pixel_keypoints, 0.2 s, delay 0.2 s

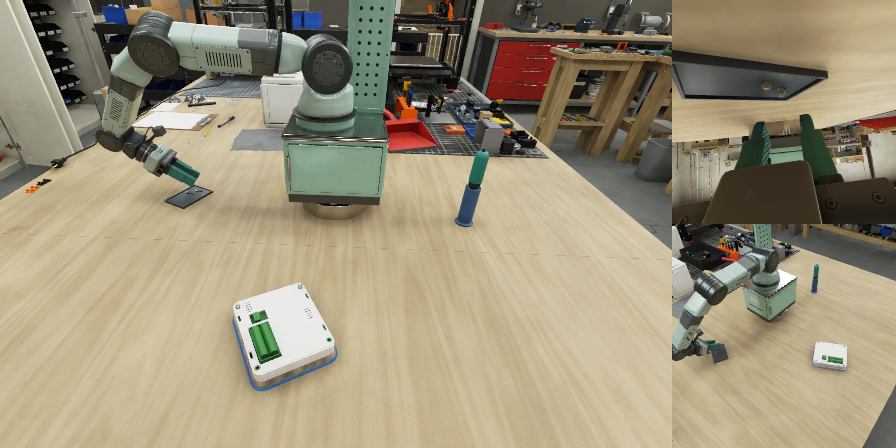R -427 -137 1033, 80 49 36, -7 -52 85, 32. Camera 534, 2 -82 -57

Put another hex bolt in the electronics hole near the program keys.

R318401505355439505360429505
